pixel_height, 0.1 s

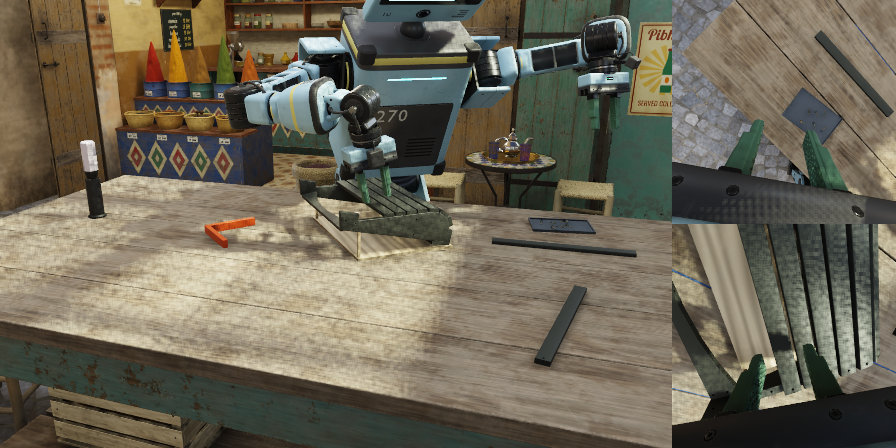R 88 370 1319, 18 98 10, 92 -20 33, 42. L 657 244 1484, 6 97 -25, -97 0 -25, 44. Base. Camera 498, 0 32 95, 100 1 0

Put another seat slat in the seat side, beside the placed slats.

R375187142508499508505 L604123254 B500500500
